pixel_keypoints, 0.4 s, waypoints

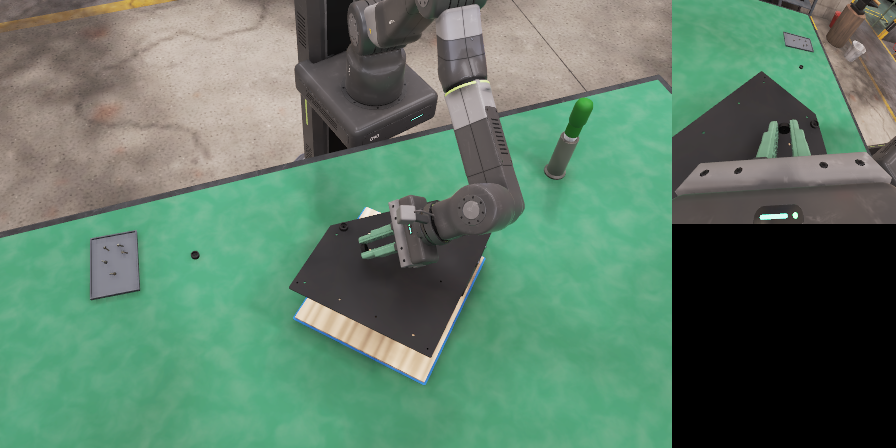R 57 40 1051, -73 28 62, -17 -96 24, 17. Camera 1057, 0 -58 -81

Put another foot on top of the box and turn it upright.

R672556492606610445601586453
